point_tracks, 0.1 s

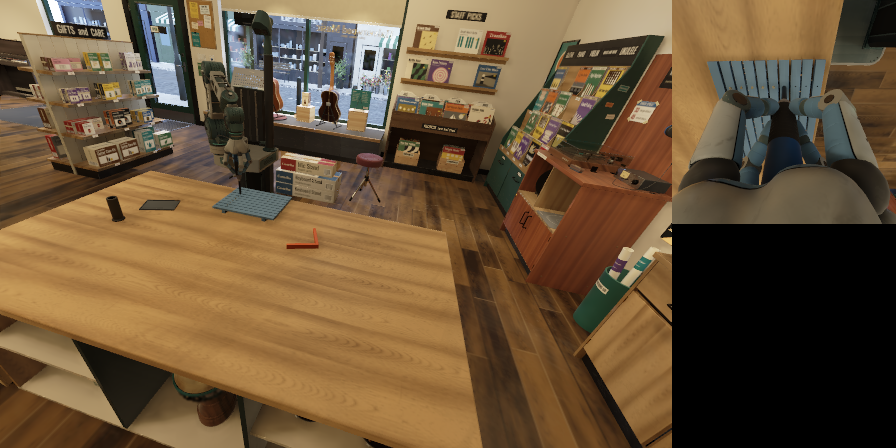R -485 -268 1394, -11 84 52, 85 -20 50, 25, tips 0 -23 156, 23 0 155, 0 22 156, -21 0 156. Base. Camera 695, 10 -85 -51
0: (235.7, 145.3, 1.332)
1: (232.9, 169.6, 1.383)
2: (242.1, 168.7, 1.406)
3: (0.000, -0.023, 0.156)
4: (0.023, 0.000, 0.155)
5: (0.000, 0.022, 0.156)
6: (-0.021, 0.000, 0.156)
base: (0.000, 0.000, 0.000)

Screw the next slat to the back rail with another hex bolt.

0: (235.8, 145.8, 1.333)
1: (234.4, 169.9, 1.388)
2: (240.6, 169.3, 1.403)
3: (-0.001, -0.007, 0.148)
4: (-0.002, -0.003, 0.140)
5: (-0.007, -0.001, 0.144)
6: (0.007, -0.003, 0.139)
